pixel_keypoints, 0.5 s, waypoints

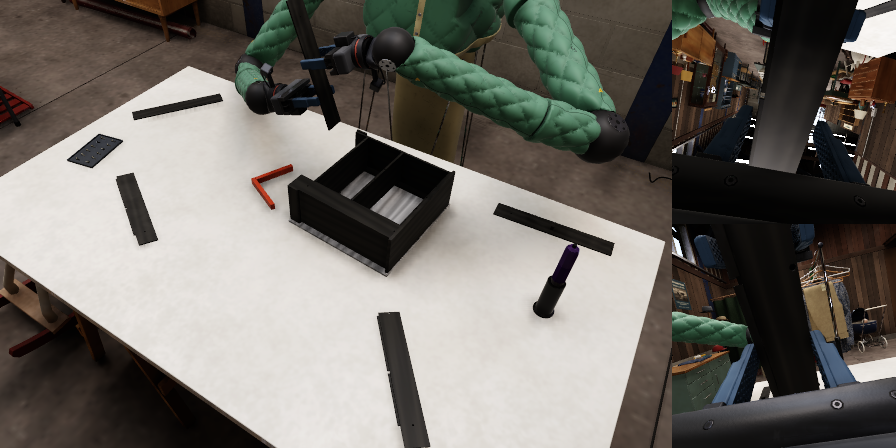R -33 -310 1239, 79 12 -61, -54 60 -59, 53. L -47 -381 1179, -80 -11 59, -53 60 -60, 63. Base. Camera 1758, 0 -70 -71

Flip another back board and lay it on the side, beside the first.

R449310500493298498478317502 L521245500471260505486244495 B500500500
